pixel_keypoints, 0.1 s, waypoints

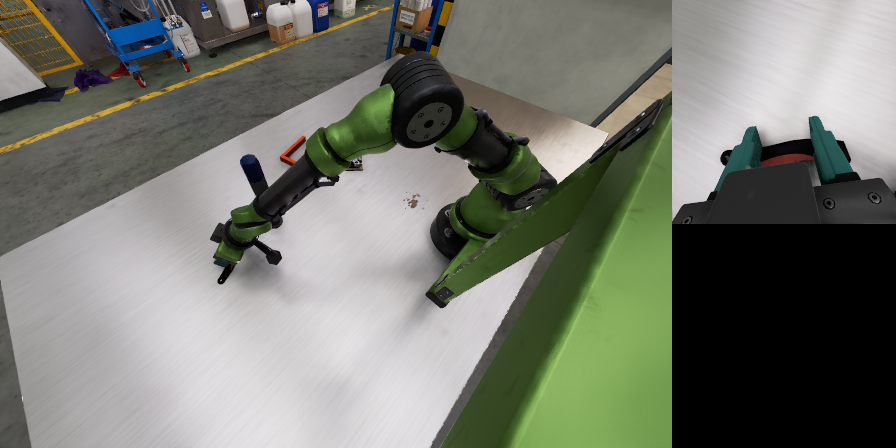R -275 68 562, -57 35 74, 18 -83 53, 52. Camera 532, 0 -54 -84

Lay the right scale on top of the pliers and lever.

R417522497398562502408526495
